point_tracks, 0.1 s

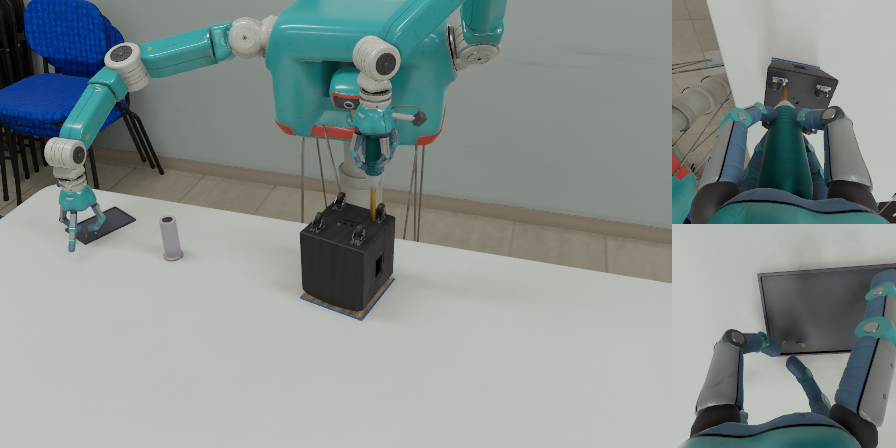R -622 16 1645, 1 84 54, 100 0 -1, 12, tips 0 -13 111, 96 0 109, 0 12 111, -94 0 111. L 76 -123 1324, 1 84 55, 44 49 -76, 26, tips 0 20 122, 20 0 122, 0 -20 122, -21 0 122. Base. Camera 1693, -1 -84 -55
0: (73.7, 187.4, 1.580)
1: (78.0, 229.4, 1.645)
2: (90.8, 229.4, 1.645)
3: (0.000, -0.013, 0.111)
4: (0.096, 0.000, 0.109)
5: (0.000, 0.012, 0.111)
6: (-0.094, 0.000, 0.111)
10: (374.2, 105.4, 1.258)
11: (378.6, 166.4, 1.306)
12: (367.5, 156.8, 1.341)
13: (0.000, 0.020, 0.122)
14: (0.020, 0.000, 0.122)
15: (0.000, -0.020, 0.122)
16: (-0.021, 0.000, 0.122)
base: (0.000, 0.000, 0.000)

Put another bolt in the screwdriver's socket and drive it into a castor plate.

0: (73.8, 187.4, 1.581)
1: (74.6, 230.2, 1.644)
2: (94.6, 228.6, 1.649)
3: (0.000, -0.021, 0.111)
4: (0.096, 0.000, 0.108)
5: (0.000, 0.021, 0.111)
6: (-0.097, 0.000, 0.108)
10: (374.4, 107.8, 1.260)
11: (377.1, 167.1, 1.314)
12: (369.5, 160.5, 1.338)
13: (0.000, -0.010, 0.101)
14: (-0.022, 0.003, 0.084)
15: (0.002, 0.021, 0.088)
16: (0.019, 0.003, 0.089)
